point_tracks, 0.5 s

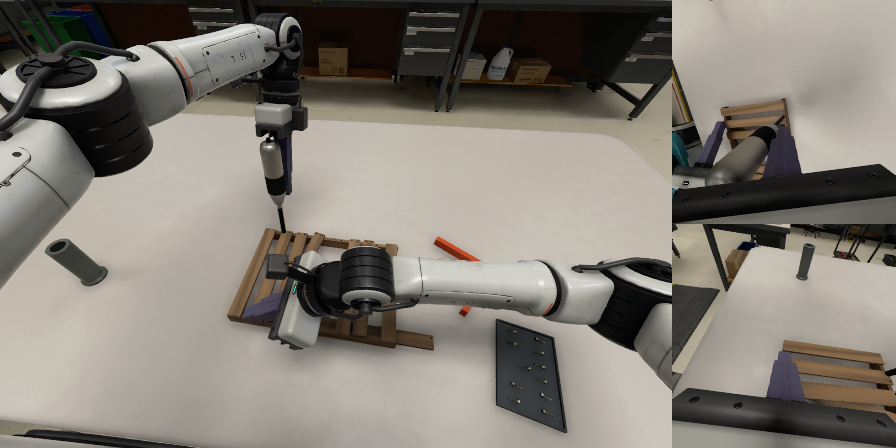R -146 159 480, -70 37 61, 17 -74 65, 0. L -106 -76 567, -6 85 53, 17 -52 84, 0. Base. Head 6 48. Camera 509, 0 -67 -74
0: (293.7, 299.4, 0.407)
1: (250.0, 318.4, 0.473)
2: (254.2, 307.6, 0.486)
10: (281.4, 127.3, 0.503)
11: (285.6, 184.8, 0.575)
12: (282.5, 188.7, 0.558)
base: (0.000, 0.000, 0.000)
head: (0.111, 0.838)

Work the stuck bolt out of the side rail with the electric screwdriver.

0: (296.0, 305.8, 0.425)
1: (257.3, 325.3, 0.495)
2: (261.2, 314.8, 0.508)
10: (281.1, 128.2, 0.505)
11: (285.5, 185.4, 0.577)
12: (282.3, 189.3, 0.560)
